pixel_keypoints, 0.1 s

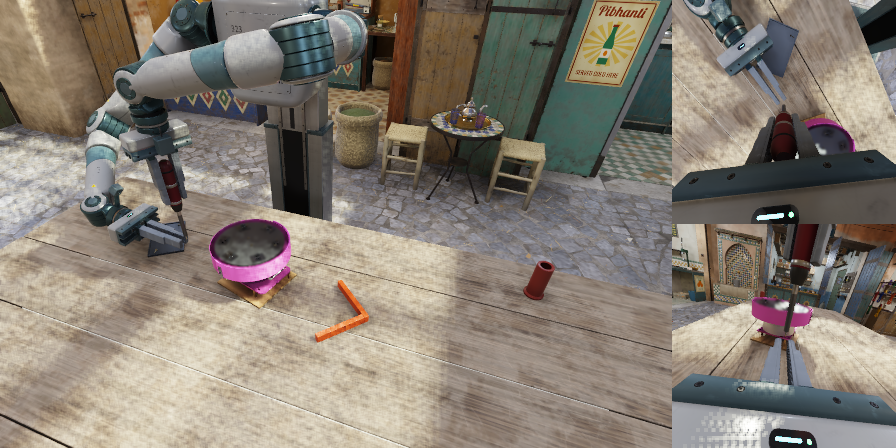R -405 43 972, 93 31 -18, -33 53 -78, 11. L -382 -67 880, 0 80 60, 71 -42 57, 30. Base. Camera 698, 2 -81 -59

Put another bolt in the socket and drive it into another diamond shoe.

R299493503340518512333525509 L329371476350438477336448479 B500500500
